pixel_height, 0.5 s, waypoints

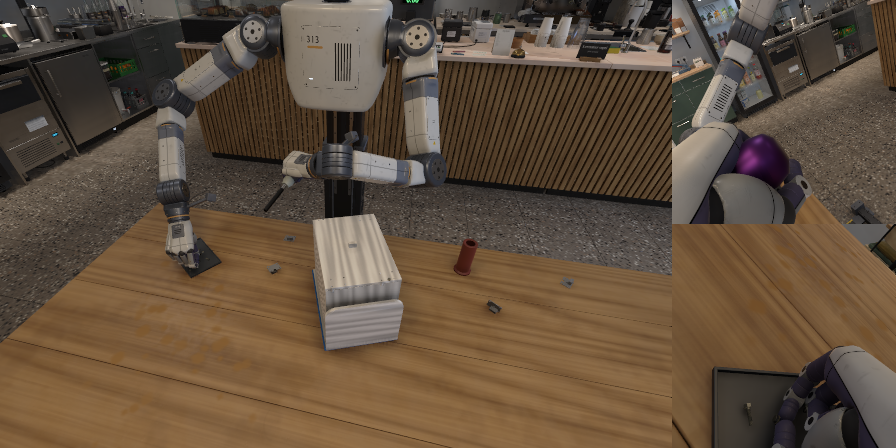R -420 715 712, 9 100 -2, 19 -4 -98, 0, tips 18 40 105, 20 54 107, 7 45 63, -10 43 56, -22 42 51. L -102 479 815, -13 87 47, 82 36 -44, 0, tips 37 -63 103, 20 -34 73, 5 -34 71, -9 -31 64, -21 -30 62. Base. Camera 712, 0 62 79, 100 0 0

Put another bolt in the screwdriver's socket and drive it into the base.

R196262001500500500500t501507497i501493496m500500500r500500500l500500500 L299177233499500500500t497489494i503490481m502492484r499490490l501491488 B500500500
